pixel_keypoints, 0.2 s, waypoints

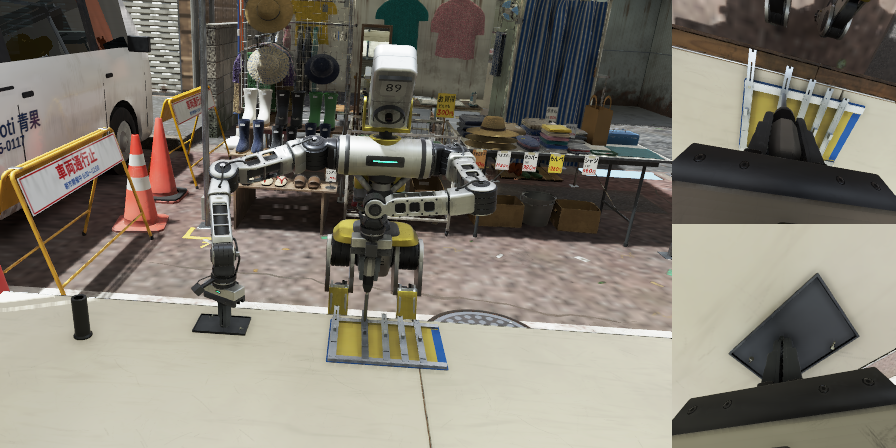R -314 277 1617, -5 93 36, -86 -22 46, 2. L 92 146 1621, -6 93 35, 100 7 -3, 30. Base. Camera 1608, 5 -94 -34

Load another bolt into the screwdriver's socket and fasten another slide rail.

R388588500391645501387644499 L535520501535578502528577501
